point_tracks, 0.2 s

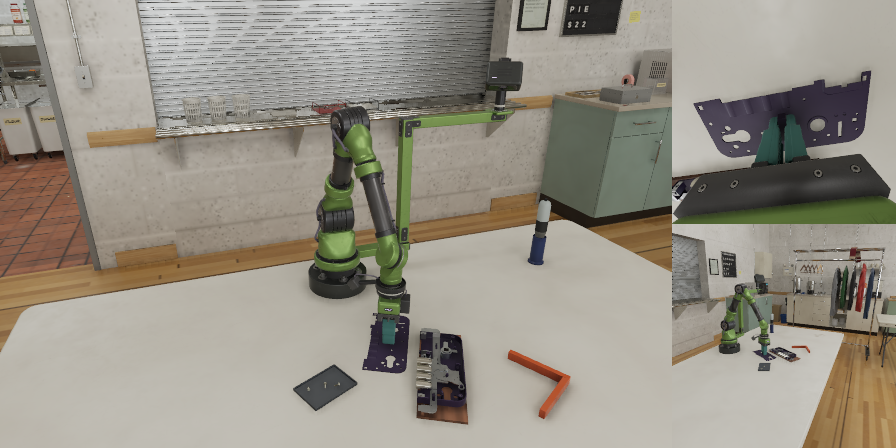R 127 269 1141, 2 91 40, 18 -40 90, 10. Camera 725, -2 -91 -40
0: (389.3, 292.4, 1.092)
1: (387.3, 339.0, 1.127)
2: (388.3, 331.4, 1.154)

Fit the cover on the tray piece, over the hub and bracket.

0: (389.3, 291.7, 1.092)
1: (387.5, 337.2, 1.131)
2: (388.2, 332.1, 1.149)
